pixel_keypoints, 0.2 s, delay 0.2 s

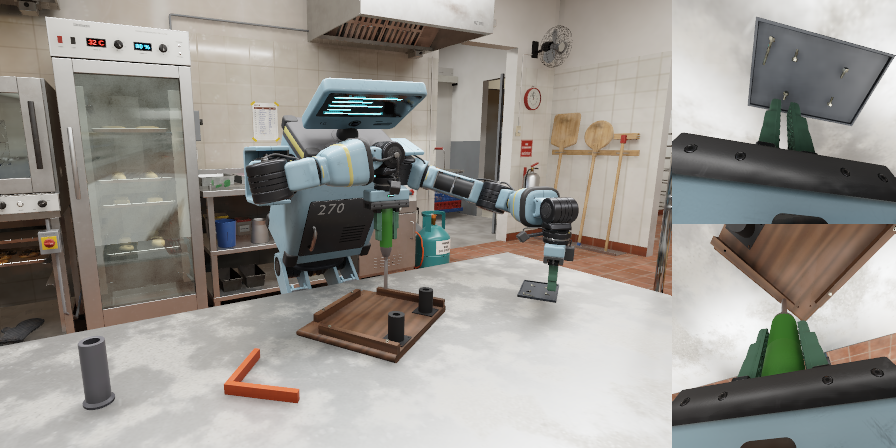R 132 29 1109, 2 98 18, -93 8 -35, 34. L 592 168 1153, 1 98 19, 51 -16 85, 10. Base. Camera 421, -1 -98 -19

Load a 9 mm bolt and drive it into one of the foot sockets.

R549449501556516499542518502 L717531501714593504713598498 B500500500
